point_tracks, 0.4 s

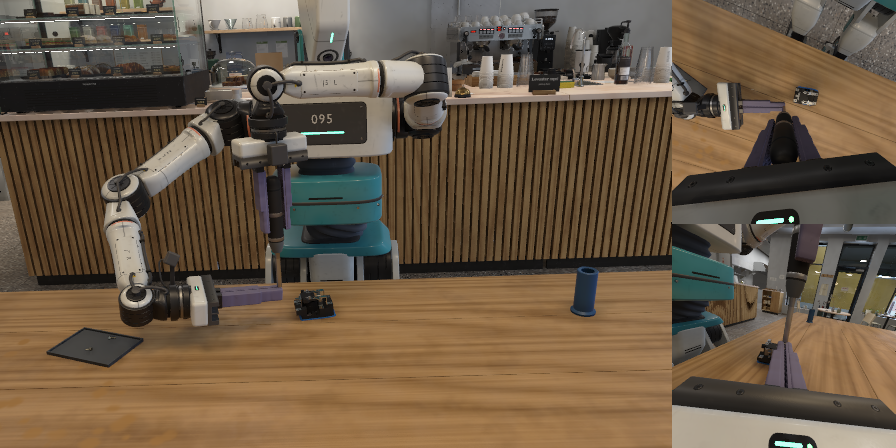R -120 136 1088, 95 -5 32, 32 30 -90, 1. L -115 0 1041, 3 94 33, 88 -19 44, 31. Base. Camera 552, -4 -94 -33
0: (213.0, 297.5, 1.050)
1: (273.4, 289.7, 1.098)
2: (275.8, 294.1, 1.078)
10: (269.9, 160.8, 1.001)
11: (286.7, 220.4, 1.052)
12: (261.9, 225.4, 1.030)
base: (0.000, 0.000, 0.000)

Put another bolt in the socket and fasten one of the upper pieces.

0: (213.0, 297.4, 1.050)
1: (273.0, 288.7, 1.101)
2: (276.3, 294.8, 1.075)
10: (269.6, 160.2, 1.001)
11: (284.2, 220.4, 1.050)
12: (264.3, 224.4, 1.031)
